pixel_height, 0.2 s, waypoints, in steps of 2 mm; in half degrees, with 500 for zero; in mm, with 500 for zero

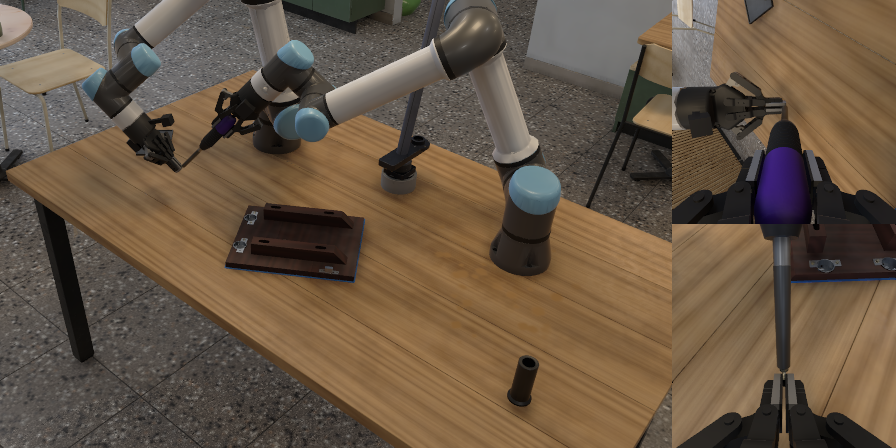R -393 1000 1635, 65 76 -11, -17 0 -99, 2. L -248 871 1612, -66 74 10, 73 67 -13, 31. Camera 1866, 2 59 81, 100 -4 0

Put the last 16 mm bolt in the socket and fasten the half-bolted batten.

R173162434500500500498 L224125498500500500490
